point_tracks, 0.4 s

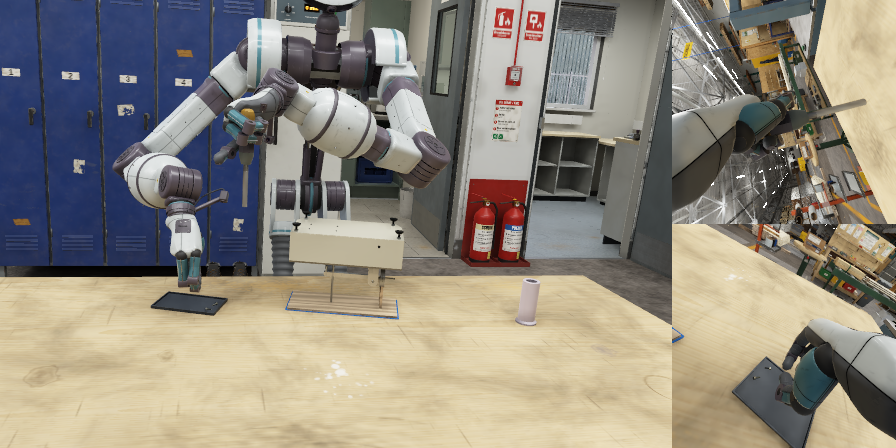R -317 147 1354, 6 97 25, 12 24 -96, 0, tips 24 44 133, 27 72 135, 9 55 92. L -135 -152 1134, 46 56 -68, 82 1 57, 0, tips 84 -118 98, 31 -46 88, 8 -47 77. Base. Camera 532, 6 -97 -24
0: (188.0, 237.2, 1.324)
1: (194.8, 286.8, 1.364)
2: (193.9, 289.9, 1.344)
3: (0.024, 0.044, 0.133)
4: (0.027, 0.072, 0.135)
5: (0.009, 0.055, 0.092)
10: (240.8, 114.6, 1.216)
11: (268.2, 143.1, 1.140)
12: (258.8, 142.2, 1.128)
13: (0.084, -0.118, 0.098)
14: (0.031, -0.046, 0.088)
15: (0.008, -0.047, 0.077)
base: (0.000, 0.000, 0.000)

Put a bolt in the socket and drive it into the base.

0: (203.2, 251.2, 1.343)
1: (209.8, 299.7, 1.383)
2: (208.6, 303.1, 1.363)
3: (0.024, 0.043, 0.133)
4: (0.027, 0.074, 0.135)
5: (0.009, 0.054, 0.093)
10: (240.9, 114.1, 1.216)
11: (268.3, 142.9, 1.140)
12: (258.9, 142.0, 1.129)
13: (0.084, -0.117, 0.099)
14: (0.031, -0.046, 0.084)
15: (0.007, -0.050, 0.073)
